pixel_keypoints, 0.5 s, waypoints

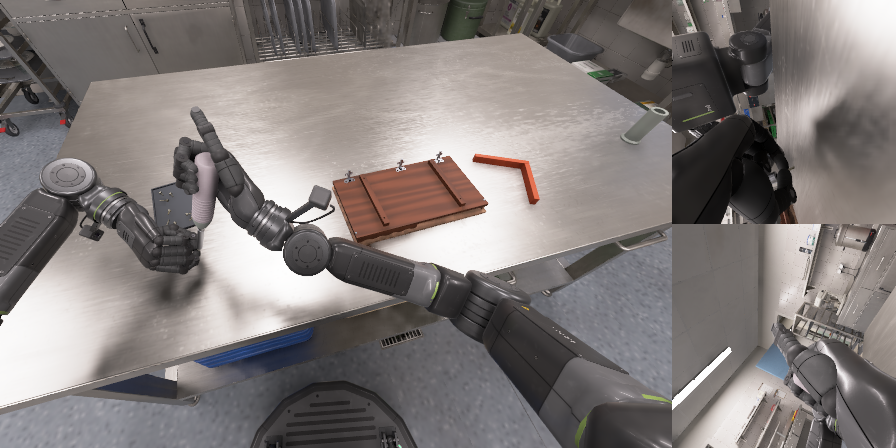R -222 -73 338, -83 -6 -56, -24 -87 44, 0, tips 66 95 79, 22 44 79, 5 42 77, -11 38 73, -29 46 76. L -254 52 526, 77 13 62, -31 -77 55, 0, tips 18 -38 106, 19 -51 108, 7 -44 67, -10 -41 60, -21 -40 54. Base. Camera 490, 1 -58 -81

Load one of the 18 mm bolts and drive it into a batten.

R417434507321422509322403509t497501500i500500495m500500494r500501495l500500498 L289532499t501498500i501504497m500500501r500500500l500500500 B500500500
